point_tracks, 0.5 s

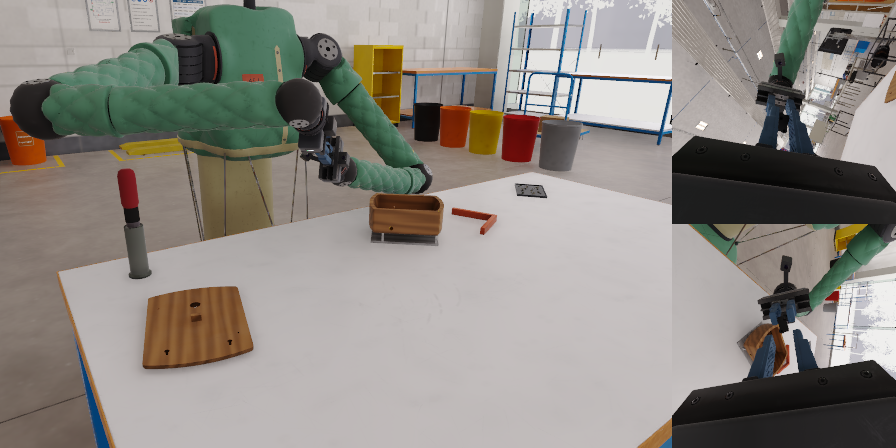R -26 -185 1107, 21 19 96, 9 -98 17, 26. L -35 -179 1160, -24 -15 -96, -9 99 -13, 15. Camera 477, 1 -94 -34
0: (309.9, 120.5, 0.991)
1: (322.6, 150.9, 1.103)
2: (324.4, 131.4, 1.111)
10: (332.6, 161.0, 1.275)
11: (319.4, 154.5, 1.158)
12: (320.8, 140.3, 1.162)

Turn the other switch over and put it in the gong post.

0: (310.1, 120.4, 0.992)
1: (322.7, 150.8, 1.103)
2: (324.6, 131.4, 1.111)
10: (329.4, 161.2, 1.271)
11: (317.1, 152.6, 1.154)
12: (318.2, 141.1, 1.158)
